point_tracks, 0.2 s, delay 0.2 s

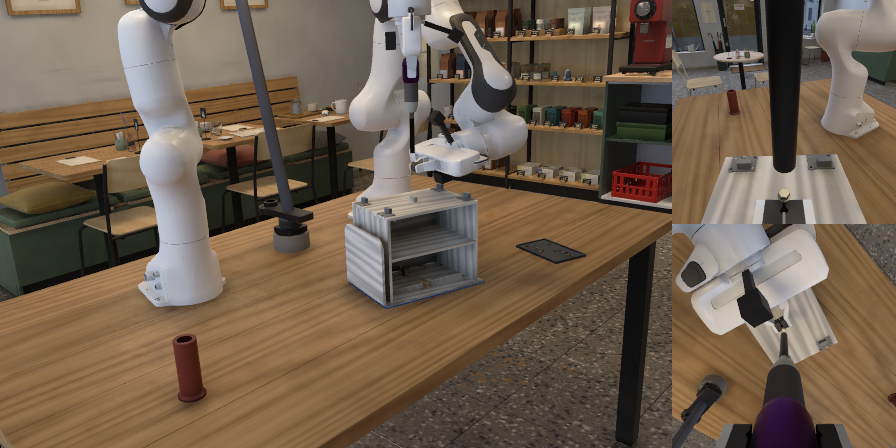R 158 -322 1353, 6 95 29, -7 30 -95, 36. L 180 -125 1419, -89 33 -32, -40 -25 88, 2. Camera 1343, -6 -95 -30
0: (408.7, 9.7, 1.318)
1: (409.7, 68.8, 1.380)
2: (410.8, 70.7, 1.326)
10: (461.9, 150.3, 1.457)
11: (414.3, 165.2, 1.429)
12: (419.4, 166.9, 1.410)

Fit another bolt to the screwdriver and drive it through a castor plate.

0: (409.5, 15.0, 1.321)
1: (410.6, 73.9, 1.379)
2: (411.5, 75.7, 1.334)
10: (461.9, 150.3, 1.457)
11: (414.5, 165.3, 1.428)
12: (419.2, 166.8, 1.410)
